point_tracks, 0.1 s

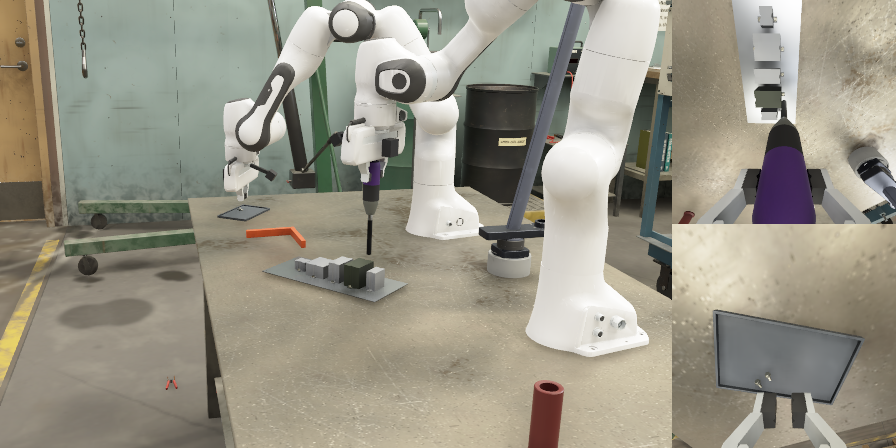R -278 -85 2213, 1 96 29, -22 28 -93, 12. L 79 -108 1607, -2 96 27, 58 -21 79, 37. Camera 1346, 1 -96 -27
0: (239.6, 154.9, 2.179)
1: (243.4, 193.3, 2.228)
2: (239.8, 195.9, 2.198)
10: (373.8, 117.7, 1.574)
11: (378.7, 171.2, 1.629)
12: (364.5, 175.3, 1.584)

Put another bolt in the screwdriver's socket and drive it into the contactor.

0: (238.3, 157.1, 2.199)
1: (240.4, 194.9, 2.250)
2: (237.0, 197.6, 2.220)
10: (373.8, 117.3, 1.574)
11: (374.2, 172.1, 1.615)
12: (369.2, 173.5, 1.599)
